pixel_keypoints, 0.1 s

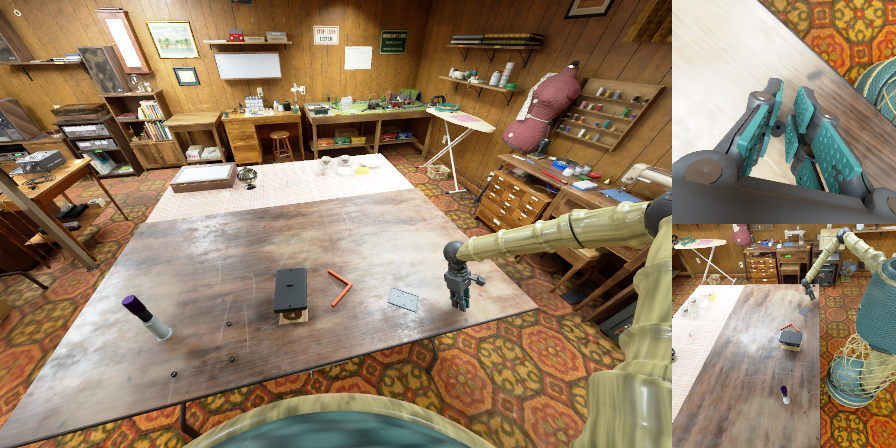R 489 313 880, 25 91 34, -79 39 -47, 14. Camera 1591, 0 -77 -63

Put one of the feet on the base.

R631587472625617497622622503
